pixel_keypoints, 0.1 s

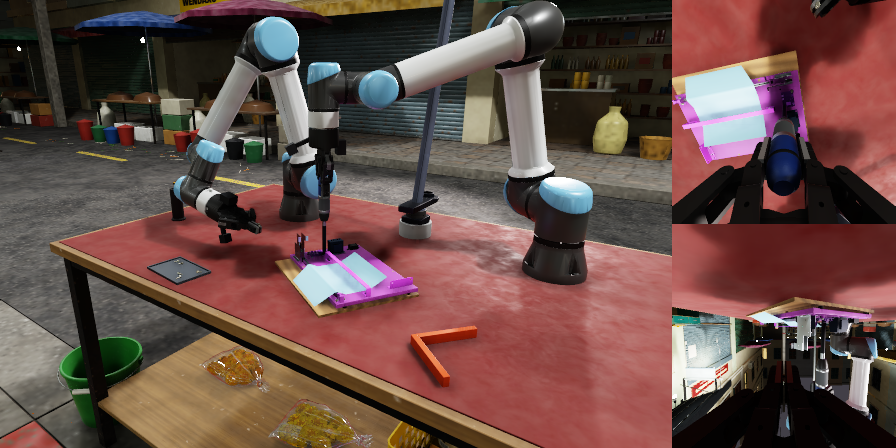R -221 8 1227, 79 39 -47, 59 -25 77, 2. L -30 -94 1171, 0 95 31, -21 -30 93, 29. Camera 482, 0 -95 -31

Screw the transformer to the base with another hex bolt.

R387477500415503503419501498 L487372499485441487489444512
